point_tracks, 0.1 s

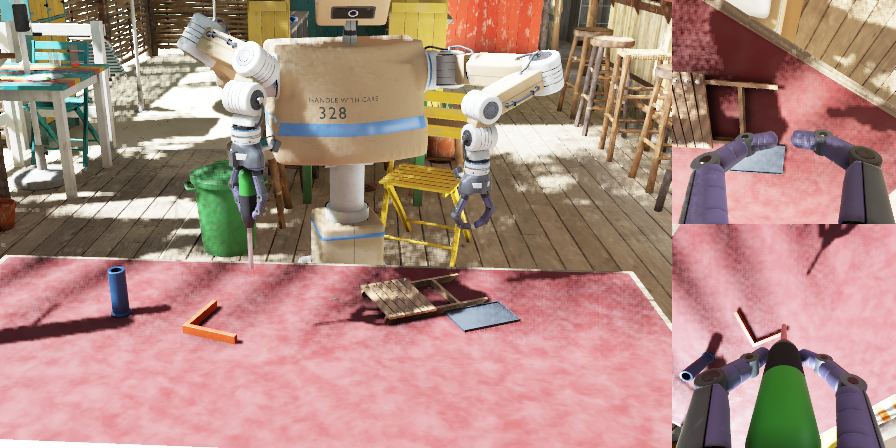R -181 -30 1506, 0 93 38, 68 28 -68, 28, tips 0 -23 145, 0 22 146. L 339 12 1790, 0 93 37, 88 -17 43, 12, tips 0 15 130, 0 -14 130. Base. Camera 828, 0 -93 -37
0: (245.9, 153.3, 1.461)
1: (241.6, 205.5, 1.522)
2: (255.4, 211.6, 1.489)
3: (0.000, -0.023, 0.145)
4: (0.000, 0.022, 0.146)
10: (474.7, 181.8, 1.745)
11: (476.3, 226.5, 1.797)
12: (466.0, 228.8, 1.783)
13: (0.000, 0.015, 0.130)
14: (0.000, -0.014, 0.130)
base: (0.000, 0.000, 0.000)

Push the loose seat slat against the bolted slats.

0: (246.2, 152.9, 1.460)
1: (243.9, 206.0, 1.516)
2: (253.4, 210.2, 1.494)
3: (0.000, 0.004, 0.134)
4: (0.000, -0.018, 0.123)
10: (475.0, 181.9, 1.745)
11: (476.5, 226.6, 1.797)
12: (466.1, 228.9, 1.783)
14: (0.000, -0.014, 0.131)
base: (-0.006, -0.013, -0.023)
